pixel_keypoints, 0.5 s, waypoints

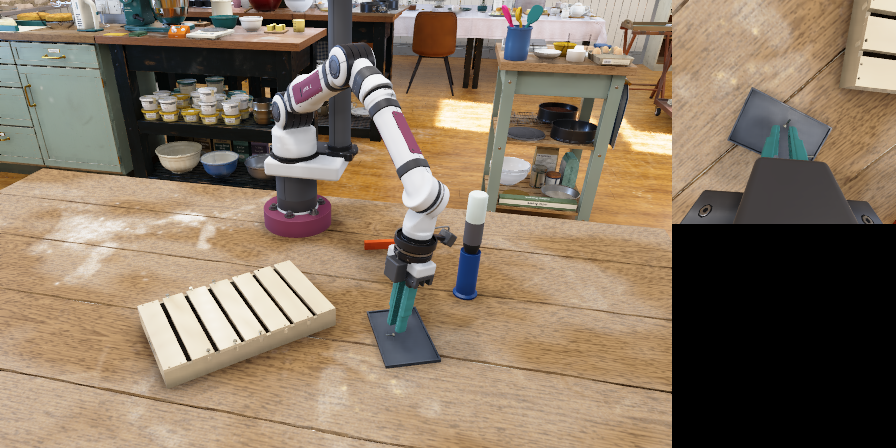R 108 172 908, -13 89 44, -52 -44 74, 12. Camera 1376, 0 -88 -47

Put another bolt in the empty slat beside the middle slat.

R575562496561656498559638503
